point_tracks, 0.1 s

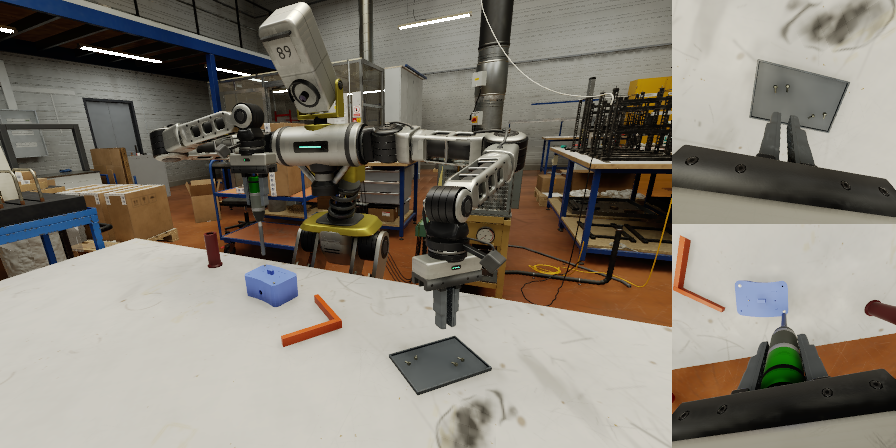R -205 -61 820, 4 96 27, -91 -7 40, 35. L 196 171 562, 5 98 21, -95 12 -30, 10. Base. Camera 406, -5 -96 -28
0: (251.3, 152.7, 0.787)
1: (265.1, 200.0, 0.809)
2: (248.1, 199.1, 0.831)
10: (445.9, 254.6, 0.537)
11: (437.5, 320.3, 0.557)
12: (451.5, 316.9, 0.566)
base: (0.000, 0.000, 0.000)

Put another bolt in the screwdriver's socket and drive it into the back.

0: (251.3, 152.2, 0.787)
1: (263.5, 199.5, 0.811)
2: (249.7, 198.8, 0.829)
10: (458.9, 271.9, 0.528)
11: (449.0, 336.4, 0.554)
12: (461.0, 331.0, 0.567)
